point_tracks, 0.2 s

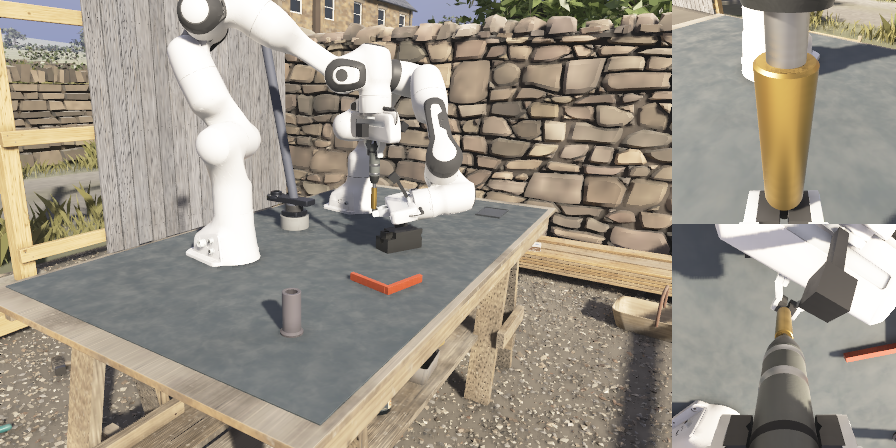R 108 -202 1421, 1 96 27, 49 23 -84, 31. L 117 -34 1469, -98 17 5, 0 -28 96, 4. Camera 490, 2 -96 -27
0: (374.0, 107.2, 1.389)
1: (368.7, 150.0, 1.443)
2: (378.7, 152.1, 1.400)
10: (416.5, 204.1, 1.462)
11: (375.1, 210.3, 1.480)
12: (375.7, 212.3, 1.457)

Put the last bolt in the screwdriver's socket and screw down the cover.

0: (374.1, 106.8, 1.388)
1: (371.4, 150.3, 1.430)
2: (375.3, 151.1, 1.413)
10: (416.5, 203.8, 1.462)
11: (374.9, 209.1, 1.489)
12: (376.0, 212.9, 1.447)
